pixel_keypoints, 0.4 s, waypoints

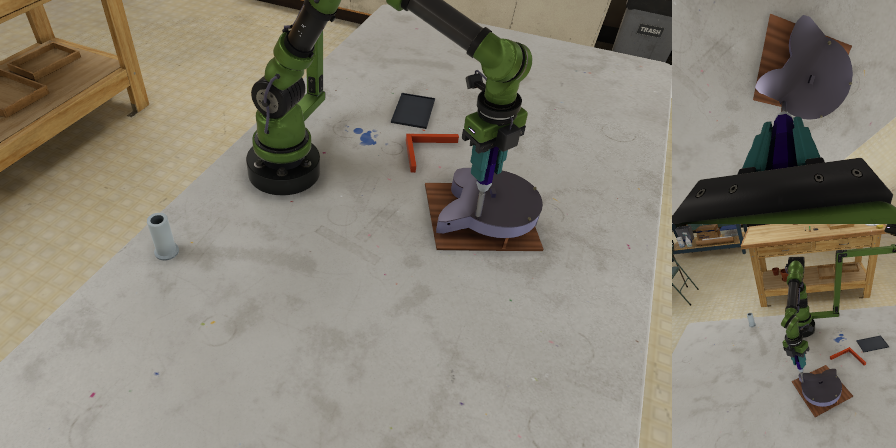R 274 -101 981, 7 66 74, 89 -38 25, 28. Camera 811, 1 -71 -70

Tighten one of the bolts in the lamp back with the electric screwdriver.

R674344494651423501660418495
